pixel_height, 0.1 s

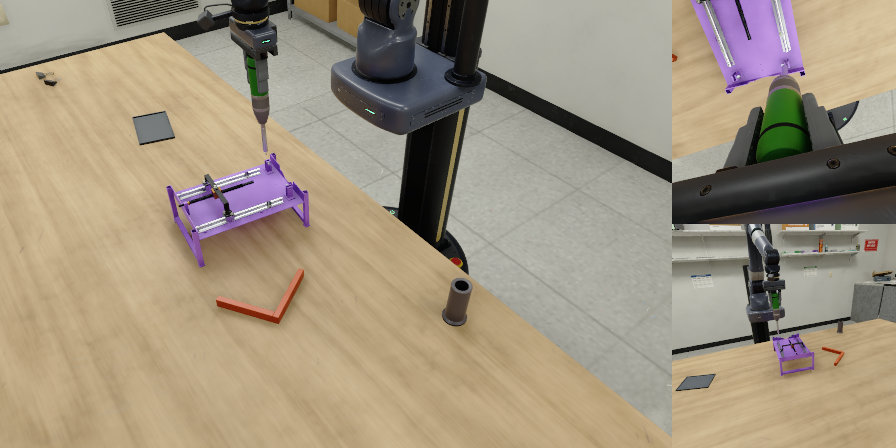R -155 534 1018, 0 100 1, -55 0 84, 37. Base. Camera 842, 1 67 74, 100 -1 0

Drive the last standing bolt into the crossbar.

R247084311500500500463
